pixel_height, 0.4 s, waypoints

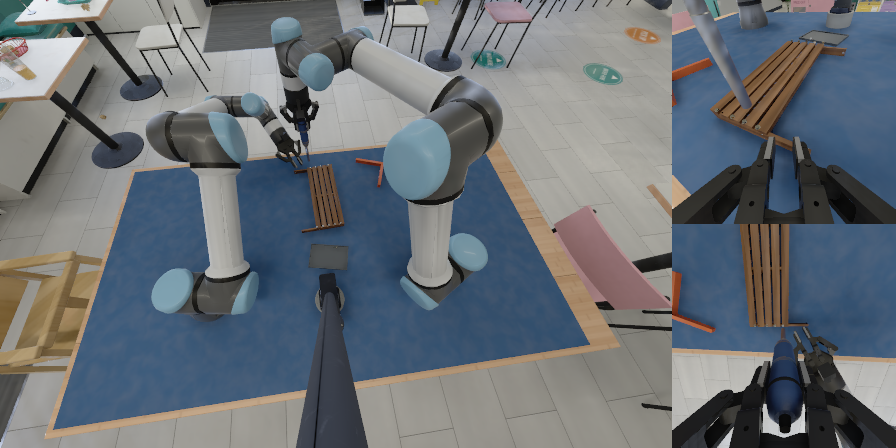R -123 578 676, 1 100 0, -98 1 -18, 30. L -179 795 693, 55 53 -65, -80 9 -60, 20. Camera 843, 0 90 43, 100 0 0

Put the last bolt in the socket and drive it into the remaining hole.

R285122280500500501470 L279162063514504503501
